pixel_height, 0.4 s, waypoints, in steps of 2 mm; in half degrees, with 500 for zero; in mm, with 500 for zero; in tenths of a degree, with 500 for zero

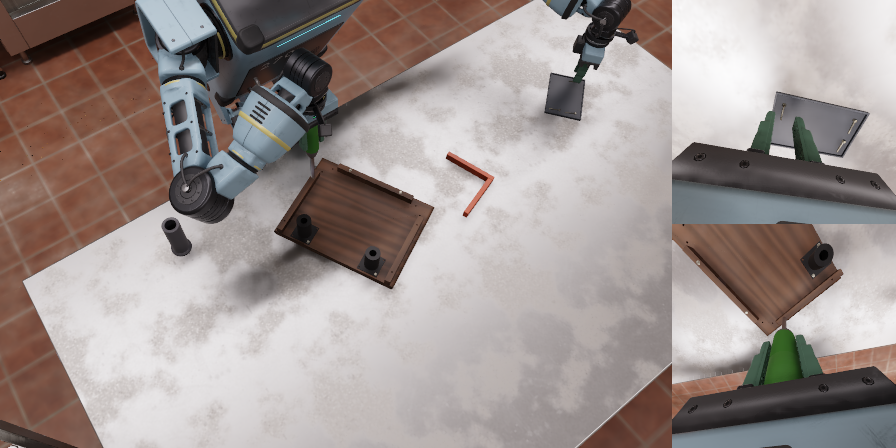R -45 1011 768, 0 100 0, -81 0 -58, 33. L 672 1161 1112, 0 100 0, -28 0 -96, 26. Base. Camera 1961, 1 88 48, 100 -1 0

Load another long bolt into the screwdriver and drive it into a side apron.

R310141473499501501467 L578073400 B500500500
